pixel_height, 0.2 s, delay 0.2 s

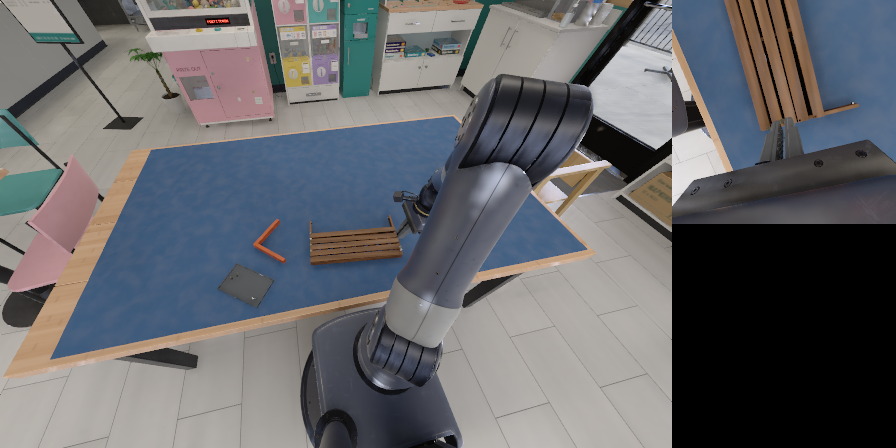R 214 608 417, -29 96 -3, -12 -1 99, 6. Base. Camera 687, 0 80 60, 100 0 0

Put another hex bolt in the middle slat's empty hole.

R401234061499500499499 B500500500
